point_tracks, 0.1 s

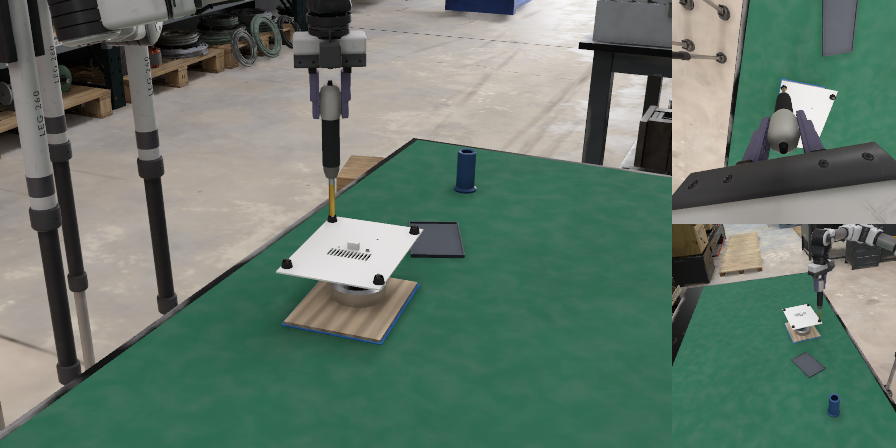R -9 -181 1358, 1 92 40, 100 -3 3, 34. Base. Camera 670, -1 -92 -40
0: (328.2, 33.0, 1.310)
1: (312.3, 109.5, 1.357)
2: (346.5, 108.6, 1.359)
base: (0.000, 0.000, 0.000)

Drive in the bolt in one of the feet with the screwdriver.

0: (328.1, 35.2, 1.310)
1: (315.0, 111.4, 1.357)
2: (343.1, 110.8, 1.359)
